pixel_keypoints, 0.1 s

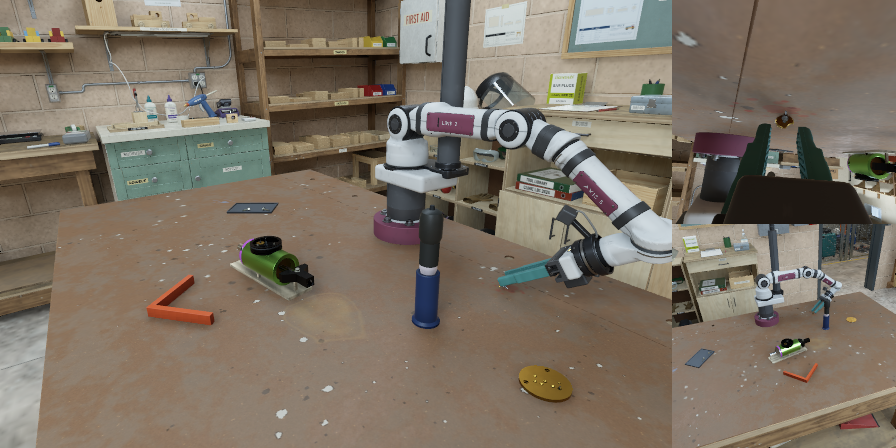R 337 104 786, -58 33 74, -69 28 -67, 23. Camera 408, -3 -94 -35

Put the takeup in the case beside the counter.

R731558506673575505664587506
